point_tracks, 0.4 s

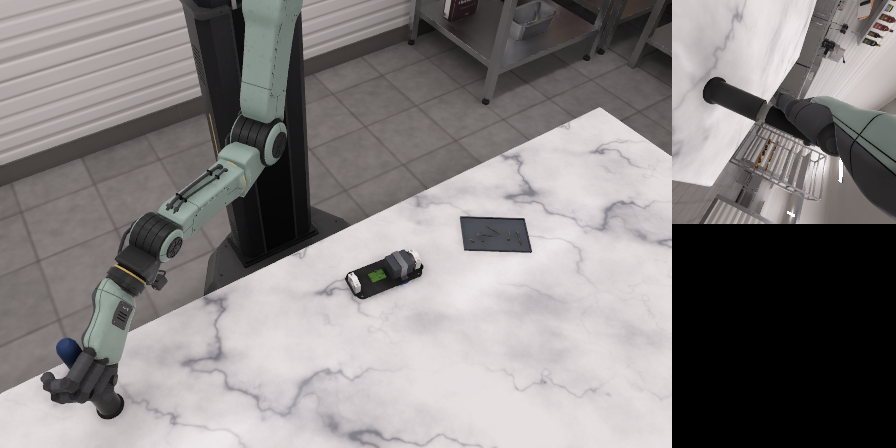R -455 231 915, -88 47 2, 38 73 -57, 0, tips 79 114 95, 30 96 126, 6 101 133, -17 94 126. Camera 996, 0 -65 -76
0: (117.5, 331.5, 0.913)
1: (51.9, 361.1, 0.921)
2: (53.1, 372.0, 0.910)
3: (0.079, 0.114, 0.095)
4: (0.030, 0.096, 0.126)
5: (0.006, 0.101, 0.133)
6: (-0.017, 0.094, 0.126)

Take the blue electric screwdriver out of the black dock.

0: (116.8, 329.8, 0.915)
1: (51.4, 359.3, 0.923)
2: (52.6, 370.1, 0.912)
4: (0.030, 0.091, 0.124)
5: (0.006, 0.096, 0.131)
6: (-0.017, 0.089, 0.124)
